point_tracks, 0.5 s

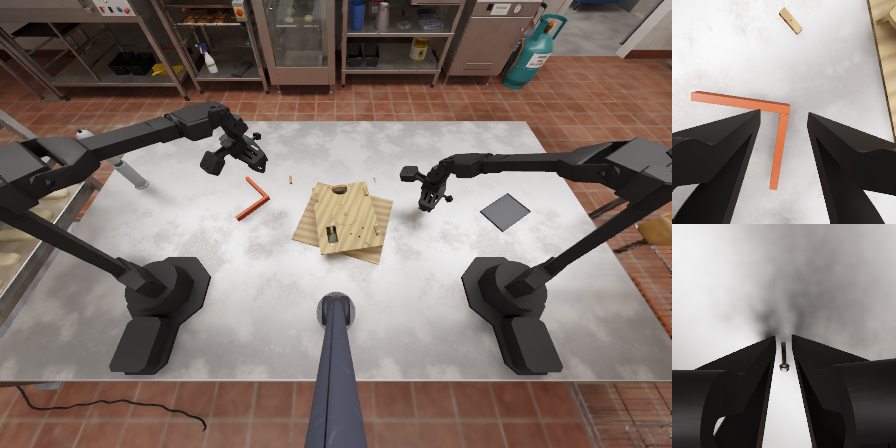R 301 -57 772, -1 50 87, -49 76 -44, 10. L -238 -170 687, 11 38 92, 77 55 -32, 30. Head 0 60. Camera 1412, 0 -50 -87
0: (436.2, 183.8, 0.668)
1: (423.8, 203.3, 0.779)
2: (421.0, 209.6, 0.765)
10: (237.2, 139.2, 0.576)
11: (262.8, 171.3, 0.679)
12: (252.0, 163.6, 0.695)
head: (0.001, 1.046)

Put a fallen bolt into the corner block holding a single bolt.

0: (436.1, 183.9, 0.668)
1: (423.2, 204.4, 0.776)
2: (421.4, 208.6, 0.768)
